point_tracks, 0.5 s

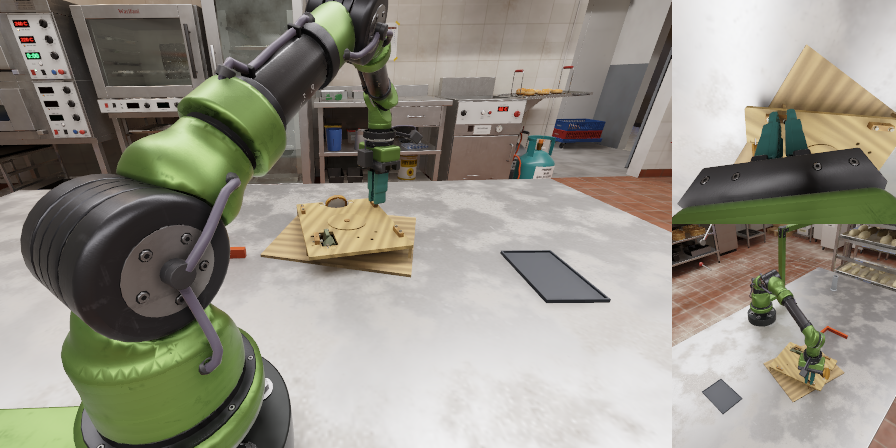R 96 -64 731, 2 90 43, 46 37 -81, 11. Camera 314, -1 -90 -43
0: (378.0, 144.2, 0.679)
1: (372.3, 194.0, 0.743)
2: (379.8, 198.0, 0.718)

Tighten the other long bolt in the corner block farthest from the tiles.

0: (378.8, 144.2, 0.679)
1: (372.1, 193.6, 0.746)
2: (381.5, 198.6, 0.714)
